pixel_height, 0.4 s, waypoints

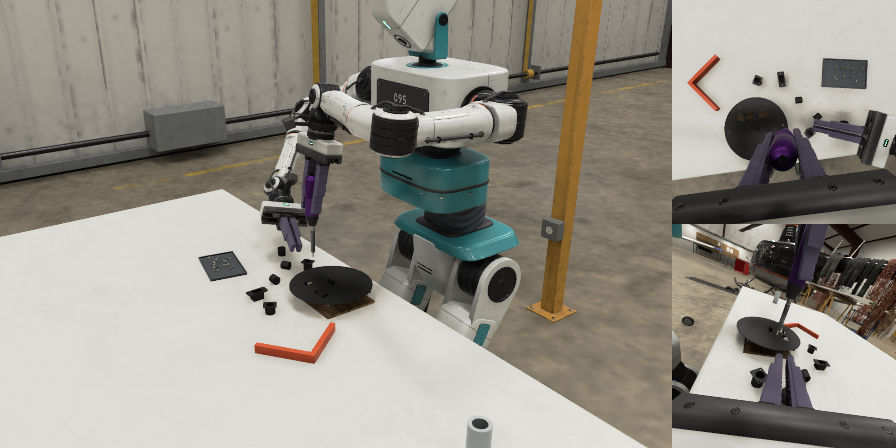R -116 683 1534, 25 26 -93, -93 -21 -30, 7. L -68 545 1455, -16 98 -9, -56 -1 83, 33. Base. Camera 751, -1 38 93, 100 2 0

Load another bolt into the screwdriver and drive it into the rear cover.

R278248062522474564502 L326217202500500499490 B500500500
